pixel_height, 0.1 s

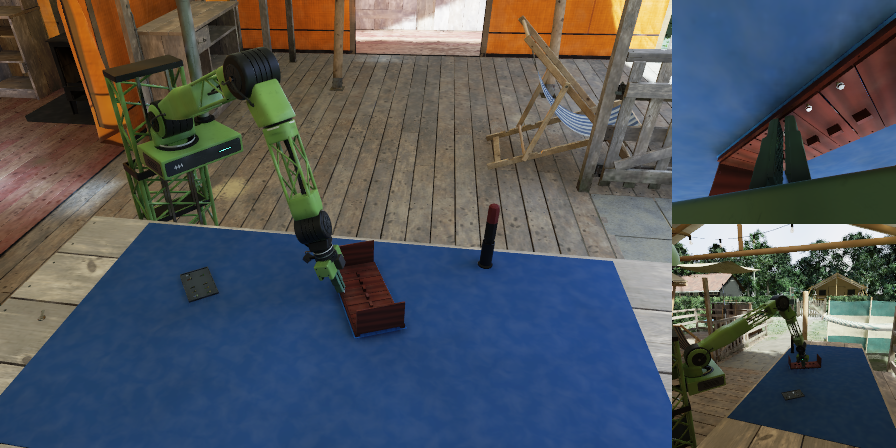R -14 1074 1223, 32 94 -10, 29 0 96, 6. Base. Camera 1097, -2 56 83, 100 3 0

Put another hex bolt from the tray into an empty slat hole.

R341292017500500500494 B500500500
